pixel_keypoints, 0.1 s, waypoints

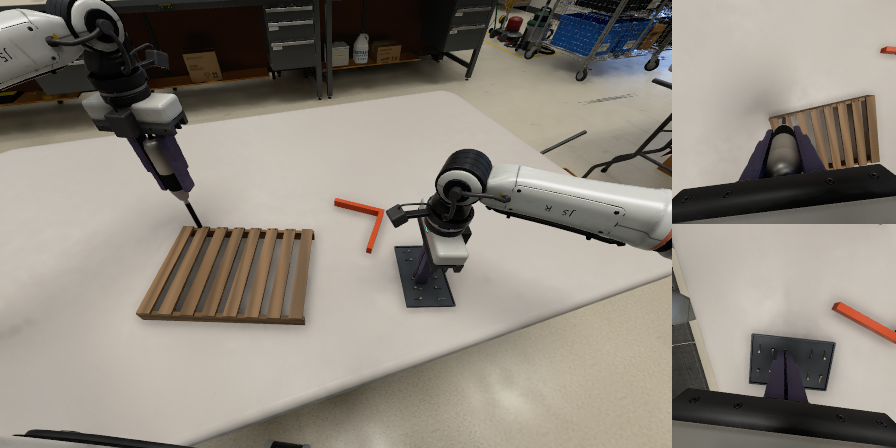R 176 109 564, 0 67 74, 1 -74 67, 2. L -315 -81 535, 0 68 74, 99 9 -8, 36. Base. Head 6 48. Camera 507, 0 -67 -74

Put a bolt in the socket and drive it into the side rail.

R598523500584582504582572497 L308351497345437501335436496 B500500500
